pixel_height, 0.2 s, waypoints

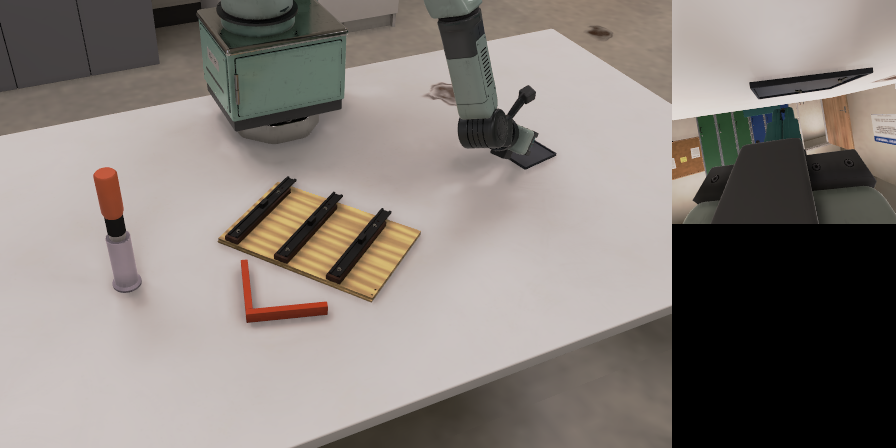R 415 834 1333, 58 50 65, -75 0 66, 5. Camera 884, 1 63 78, 100 -2 0

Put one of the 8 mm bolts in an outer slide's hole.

R505136061493497506500
